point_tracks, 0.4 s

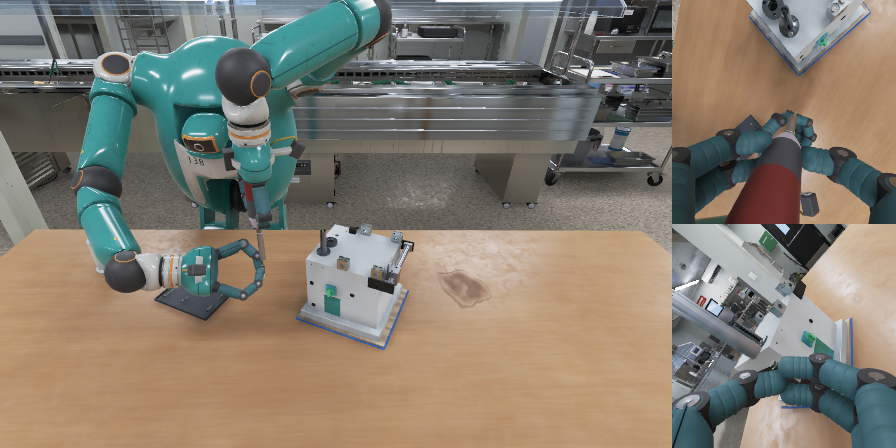R -135 88 707, 96 2 26, 3 98 -19, 0, tips 0 -6 128, 12 4 130, -12 4 130. L -133 -14 639, -5 76 65, 36 62 -70, 21, tips 0 20 129, 12 -17 131, -12 -20 130. Base. Camera 607, 0 -84 -54
0: (197.1, 270.0, 0.676)
1: (264.2, 263.9, 0.709)
2: (264.1, 274.4, 0.705)
3: (0.000, -0.006, 0.128)
4: (0.012, 0.004, 0.130)
5: (-0.012, 0.004, 0.130)
10: (251.2, 153.2, 0.561)
11: (260.4, 222.2, 0.624)
12: (255.2, 207.6, 0.653)
13: (0.000, 0.020, 0.129)
14: (0.012, -0.017, 0.131)
15: (-0.012, -0.020, 0.130)
base: (0.000, 0.000, 0.000)

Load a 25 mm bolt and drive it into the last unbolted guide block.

0: (197.1, 269.9, 0.676)
1: (264.1, 263.8, 0.709)
2: (264.1, 274.4, 0.706)
3: (0.000, -0.005, 0.128)
4: (0.012, 0.004, 0.129)
10: (252.9, 158.1, 0.565)
11: (260.2, 223.2, 0.634)
12: (255.9, 214.0, 0.651)
13: (0.000, 0.007, 0.121)
14: (0.012, -0.006, 0.124)
15: (-0.012, -0.011, 0.125)
